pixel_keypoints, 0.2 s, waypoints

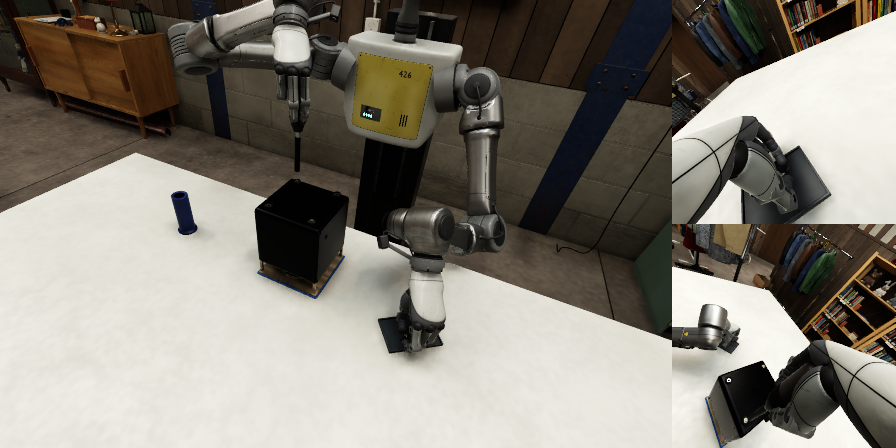R -75 -221 672, -8 78 62, 8 63 -78, 27, tips 15 27 134, 26 70 135, 7 70 136, -12 47 60. L 137 229 685, -21 78 59, -13 -62 77, 6, tips 17 -35 122, 19 -67 124, 7 -47 80, -11 -44 71. Base. Camera 599, 7 -78 -62

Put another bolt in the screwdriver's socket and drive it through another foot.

R463231499462327491461336508t501530490i498486495m499486494r500500500 L588610501564661497568674504t501496500i500504500m500500500r500500500 B500500500
